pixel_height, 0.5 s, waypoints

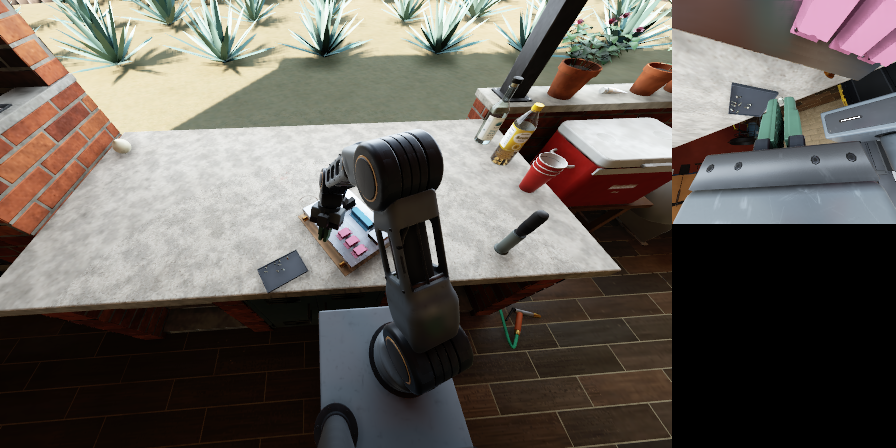R -38 617 401, -16 91 -39, 93 0 -38, 6. Base. Head -4 54. Camera 716, 0 81 59, 100 0 0

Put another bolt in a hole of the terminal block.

R346222081532545479494 B500500500 E499500
